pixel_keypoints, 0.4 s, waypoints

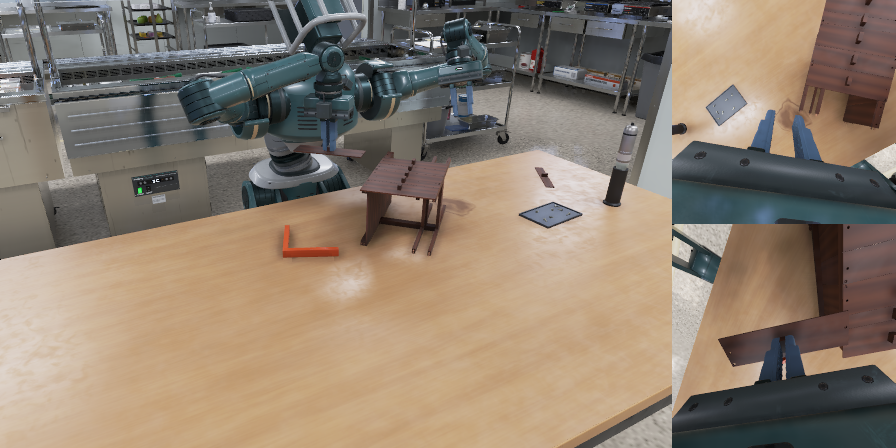R -16 -193 1269, 1 89 45, 95 13 -27, 7. L 333 -295 1355, 7 100 1, -94 7 34, 26. Base. Camera 621, 0 -89 -45

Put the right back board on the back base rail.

R492308500488381499497382501 L622263500 B501569500
